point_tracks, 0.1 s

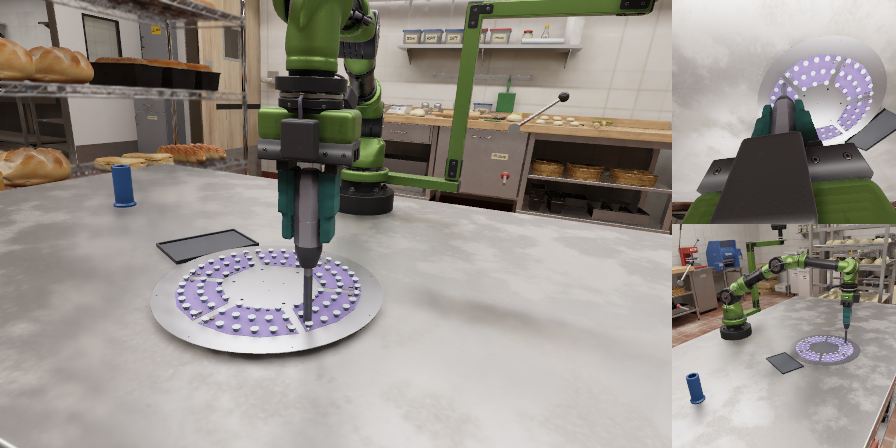R -29 3 429, -4 95 31, -98 -10 19, 30. Camera 263, 5 -95 -30
0: (310.0, 110.5, 0.391)
1: (330.6, 228.4, 0.424)
2: (285.7, 223.6, 0.433)

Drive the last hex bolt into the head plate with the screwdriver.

0: (310.3, 114.5, 0.392)
1: (317.1, 230.4, 0.428)
2: (298.7, 228.3, 0.432)
